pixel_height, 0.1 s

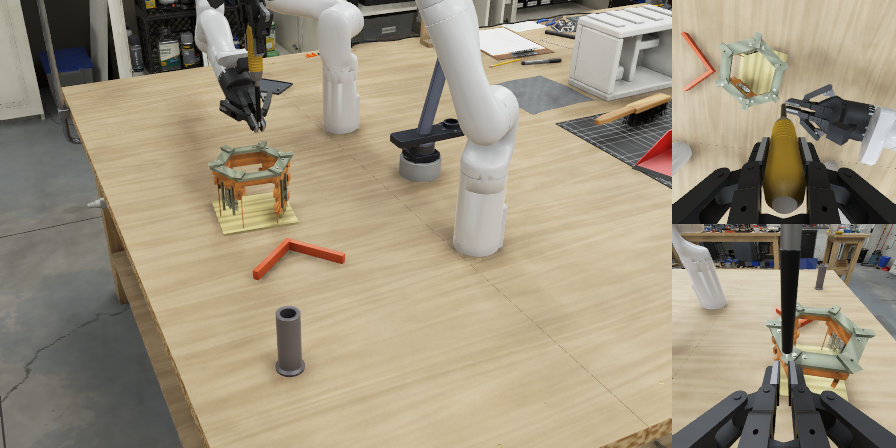R -179 664 1561, 41 42 -81, -89 0 -45, 8. L -170 475 1535, 0 100 0, -55 0 83, 30. Camera 827, 0 51 86, 100 0 0

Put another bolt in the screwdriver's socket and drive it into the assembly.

R256122160500500500501 L251043355500497500470
